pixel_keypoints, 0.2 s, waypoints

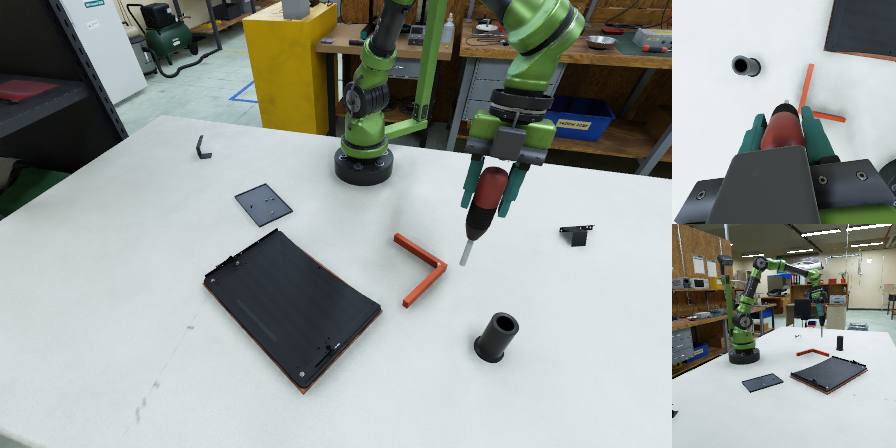R 220 -32 477, -8 86 50, -90 -27 33, 41. Camera 542, -2 -73 -69

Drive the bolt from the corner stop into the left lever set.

R657338578648461574615447569
